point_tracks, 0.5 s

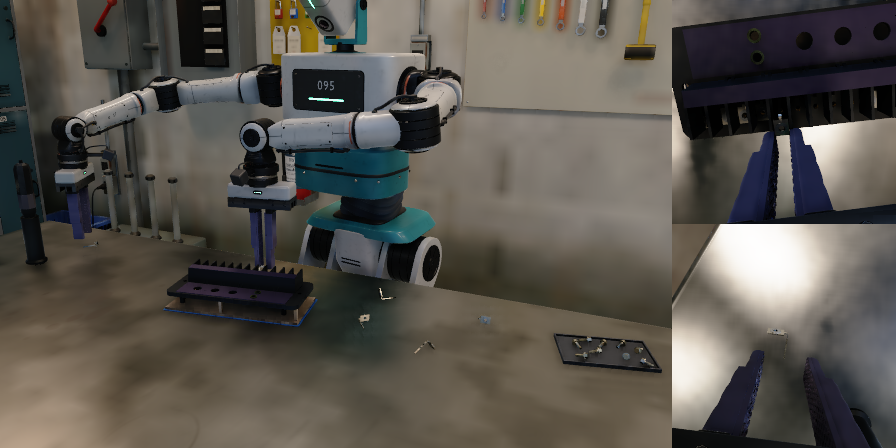R -644 18 1473, 0 96 29, 4 29 -95, 40. L -146 77 1187, 0 96 29, -97 -6 22, 13. Base. Camera 495, 0 -96 -29
0: (75.6, 184.1, 1.438)
1: (86.0, 226.5, 1.502)
2: (77.2, 233.8, 1.445)
10: (261.6, 204.1, 1.152)
11: (256.3, 260.0, 1.191)
12: (271.4, 261.2, 1.184)
base: (0.000, 0.000, 0.000)

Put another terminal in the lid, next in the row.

0: (75.6, 184.0, 1.438)
1: (86.0, 226.5, 1.502)
2: (77.1, 233.7, 1.444)
10: (260.1, 204.9, 1.152)
11: (259.5, 261.2, 1.190)
12: (268.7, 261.7, 1.185)
